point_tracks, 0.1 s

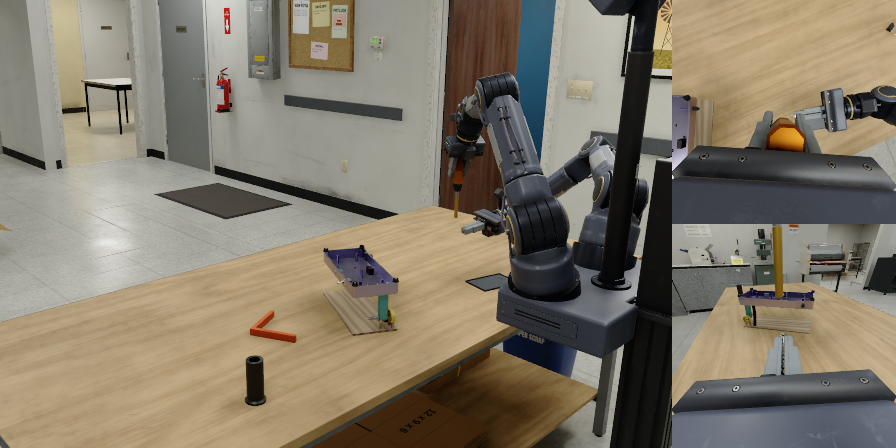R 413 19 2108, -87 27 -42, -49 -32 81, 2. L 371 -158 2035, -11 76 64, 96 -7 25, 29. Base. Camera 793, 1 -96 -28
0: (494.3, 219.0, 2.158)
1: (467.5, 230.3, 2.099)
2: (463.0, 228.0, 2.117)
10: (465.4, 138.5, 1.958)
11: (463.3, 170.9, 2.041)
12: (448.6, 171.7, 2.029)
base: (0.000, 0.000, 0.000)

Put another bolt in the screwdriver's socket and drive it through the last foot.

0: (490.5, 219.1, 2.151)
1: (463.3, 228.7, 2.091)
2: (458.7, 226.8, 2.110)
10: (467.4, 139.6, 1.976)
11: (461.5, 172.0, 2.055)
12: (455.4, 172.3, 2.051)
